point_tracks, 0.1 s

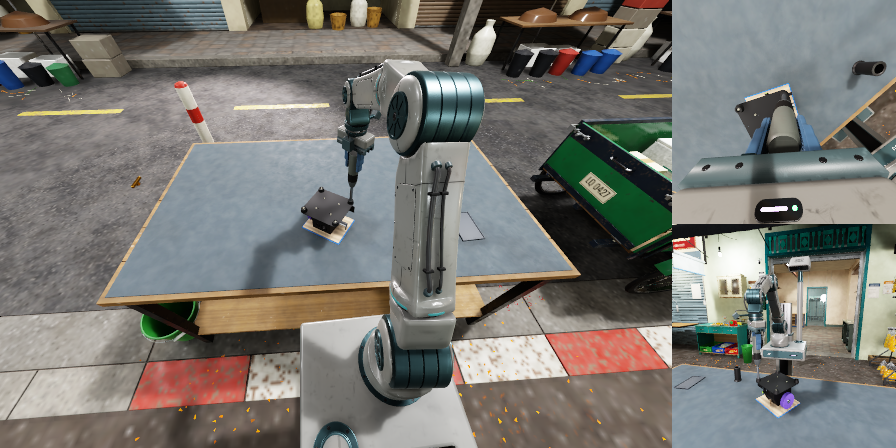R 59 -199 757, 0 62 78, 74 53 -42, 36. Base. Camera 758, 0 -62 -78
0: (355.0, 130.6, 0.663)
1: (346.3, 160.8, 0.768)
2: (359.0, 167.7, 0.745)
base: (0.000, 0.000, 0.000)

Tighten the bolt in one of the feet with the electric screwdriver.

0: (355.0, 131.6, 0.665)
1: (347.3, 162.1, 0.769)
2: (357.7, 167.8, 0.750)
